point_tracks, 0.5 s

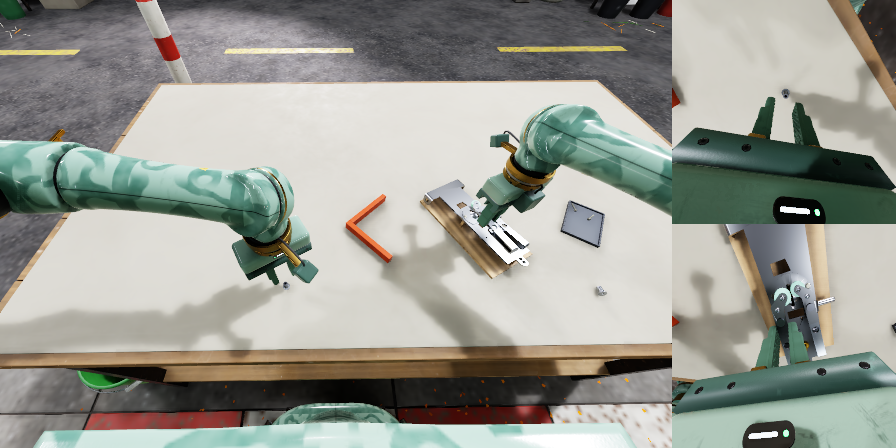R 318 -12 557, -1 57 82, 91 -34 24, 14. L -99 92 501, 0 58 81, -86 42 -30, 26. Base. Camera 525, 0 -58 -81
0: (520.7, 176.1, 0.458)
1: (481.0, 219.8, 0.553)
2: (493.5, 214.4, 0.561)
10: (269.6, 237.6, 0.404)
11: (270.9, 277.8, 0.494)
12: (293.2, 266.3, 0.508)
base: (0.000, 0.000, 0.000)

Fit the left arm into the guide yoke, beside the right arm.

0: (518.0, 180.3, 0.462)
1: (481.5, 221.9, 0.558)
2: (489.1, 218.7, 0.563)
